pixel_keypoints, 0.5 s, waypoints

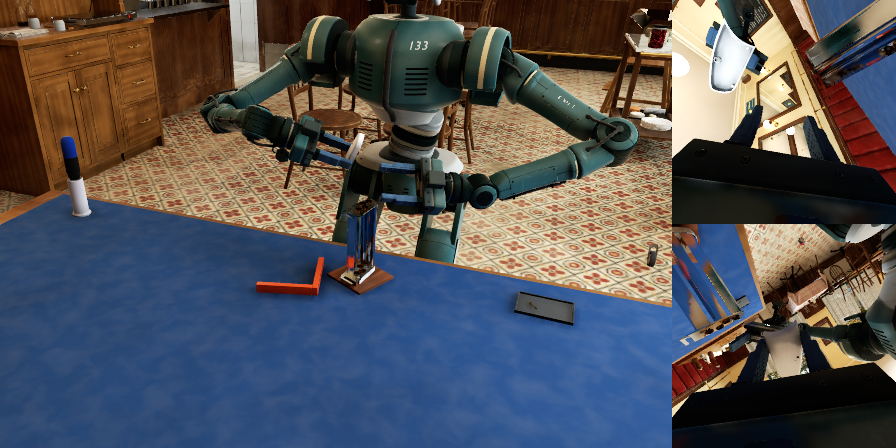R 25 -151 1236, 93 32 15, 14 -72 68, 44. L 102 -85 1158, -98 -8 -19, 0 93 -36, 58. Base. Camera 670, 1 -90 -44

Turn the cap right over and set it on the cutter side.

R467357454512413476509399480 L595450427544518457530429414 B500500500
